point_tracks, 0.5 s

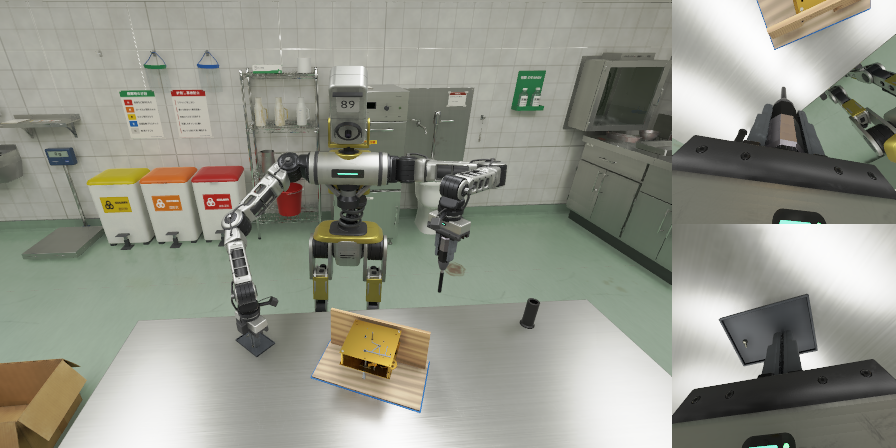R -267 394 1179, 4 88 48, 74 30 -60, 2. L 318 88 1043, 1 89 45, -59 -35 73, 33. Base. Camera 1650, 0 -90 -44
0: (249.1, 314.2, 1.122)
1: (252.7, 339.8, 1.186)
2: (256.7, 343.2, 1.172)
10: (448.5, 216.1, 0.989)
11: (436.2, 249.3, 1.062)
12: (450.6, 256.8, 1.024)
base: (0.000, 0.000, 0.000)

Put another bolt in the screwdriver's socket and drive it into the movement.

0: (248.1, 306.1, 1.108)
1: (251.5, 332.2, 1.173)
2: (256.1, 335.9, 1.158)
10: (448.5, 215.7, 0.989)
11: (437.5, 249.7, 1.058)
12: (449.2, 255.7, 1.027)
base: (0.000, 0.000, -0.001)
